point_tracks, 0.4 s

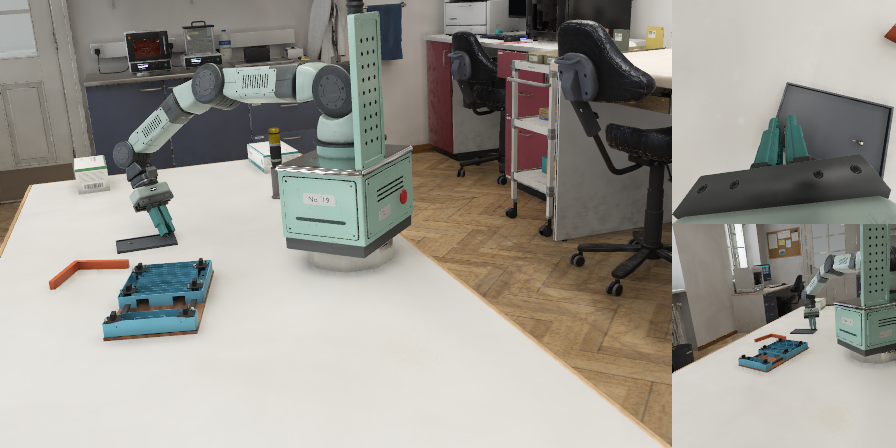R -437 15 1929, 44 88 -16, -72 25 -64, 11. Camera 1347, -6 -95 -30
0: (146.9, 188.2, 1.948)
1: (170.9, 227.4, 1.939)
2: (160.5, 230.4, 1.919)

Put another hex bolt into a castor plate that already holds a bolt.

0: (147.1, 189.1, 1.949)
1: (169.2, 228.9, 1.936)
2: (162.5, 230.8, 1.924)
